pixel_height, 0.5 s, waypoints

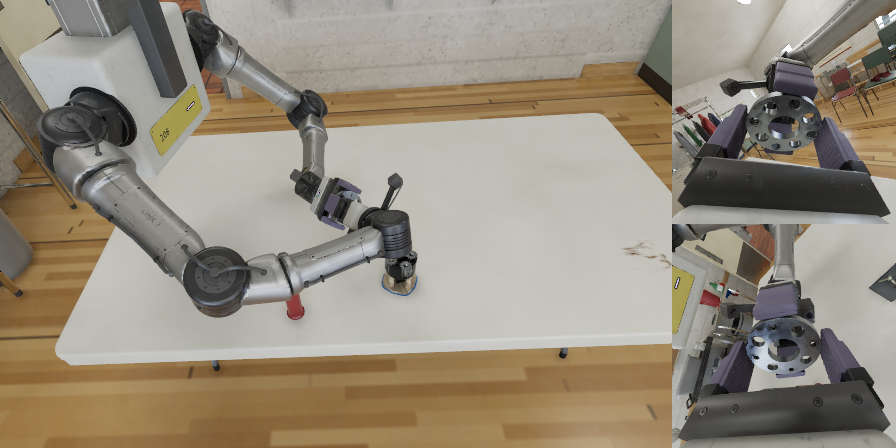R -13 640 663, -49 36 79, 75 64 17, 80. L -21 645 678, 49 -36 -80, -45 68 -58, 80. Base. Camera 940, -4 72 69, 100 6 0

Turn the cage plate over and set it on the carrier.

R347209303500500500488 L342205289500499501514 B500500500
